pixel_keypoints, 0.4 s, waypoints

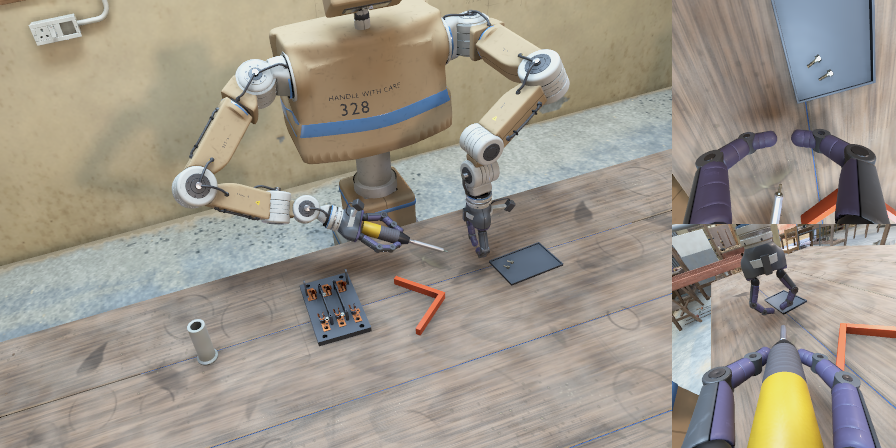R 150 33 1463, 95 29 12, -17 80 -58, 26, tips 0 -22 146, 0 21 146. L 352 64 1478, 12 78 61, 14 60 -79, 14, tips 0 16 130, 0 -15 131. Base. Camera 1025, -12 -78 -61

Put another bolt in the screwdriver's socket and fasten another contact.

R498482433539508457542518456t500521492i500467483 L654480492657540495647533488t500500500i500500500 B500500500
